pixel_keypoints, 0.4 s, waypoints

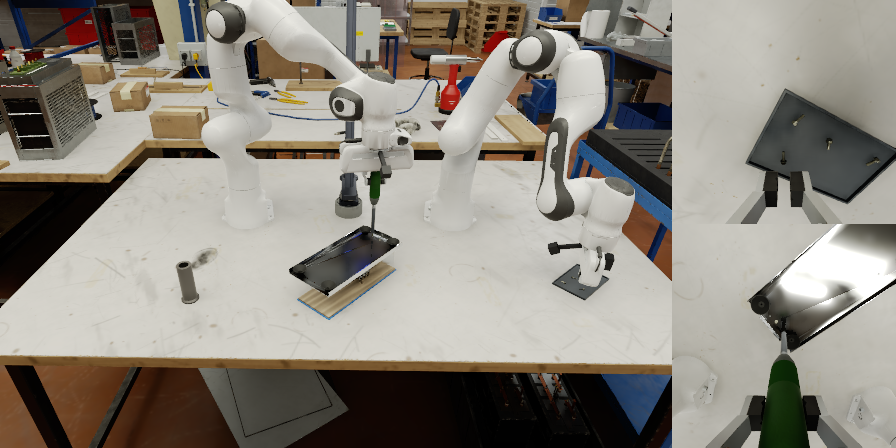R 110 -122 1256, -1 86 51, -98 8 -15, 31. L 683 144 1249, -4 85 52, 38 -47 80, 10. Camera 805, 0 -86 -51

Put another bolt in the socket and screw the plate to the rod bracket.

R540373500545434500531435501 L758522500744571503744582497
